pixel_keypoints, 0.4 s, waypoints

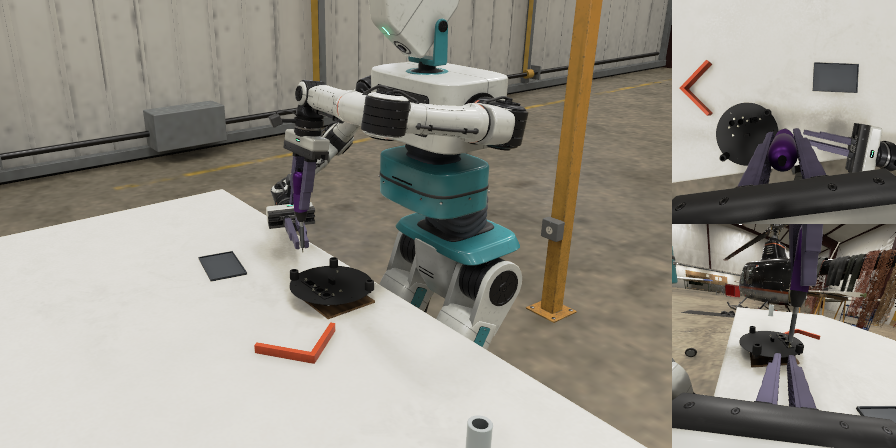R -90 48 1683, 25 51 -82, -97 11 -22, 12. L -88 -53 1571, -13 95 28, -56 -31 77, 33. Base. Camera 751, -2 -93 -38

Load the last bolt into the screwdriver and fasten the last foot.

R447460500461511518449513518 L459408461449479460459488464 B500500500
